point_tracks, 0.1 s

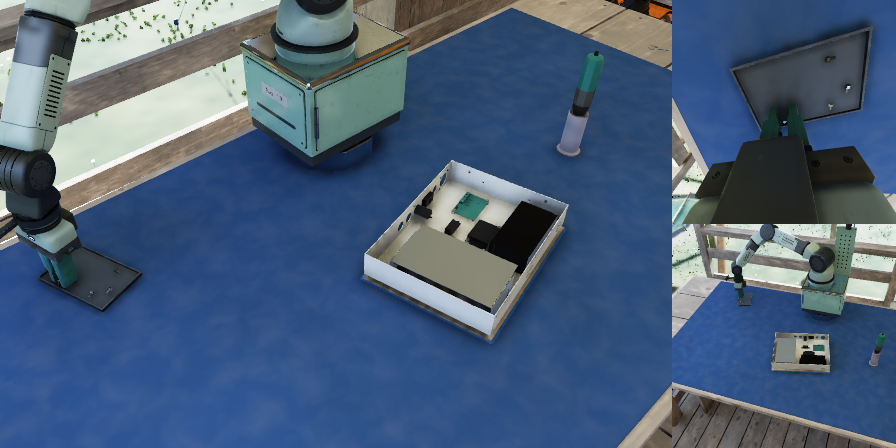R -460 86 1113, 0 74 68, 83 37 -41, 14. Camera 830, 0 -74 -68
0: (40.8, 221.3, 1.032)
1: (55.7, 269.8, 1.120)
2: (69.2, 277.9, 1.106)

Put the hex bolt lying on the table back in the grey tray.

0: (40.4, 221.7, 1.032)
1: (56.0, 270.5, 1.120)
2: (68.2, 277.9, 1.107)
